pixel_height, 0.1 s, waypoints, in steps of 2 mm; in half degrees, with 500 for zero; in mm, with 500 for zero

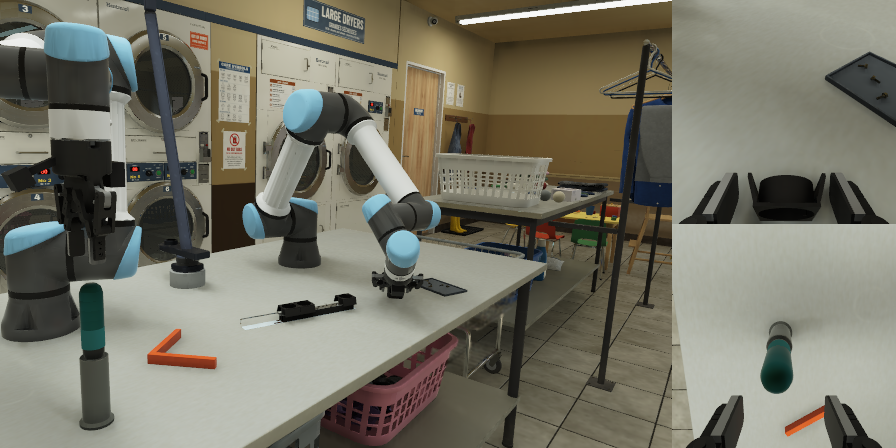R -352 164 700, 0 100 0, -78 0 62, 56. L 181 402 1347, 6 58 81, 100 0 -7, 62. Camera 1196, 1 17 99, 100 -4 0

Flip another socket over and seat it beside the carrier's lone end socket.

R085244516 L395286397499500500477
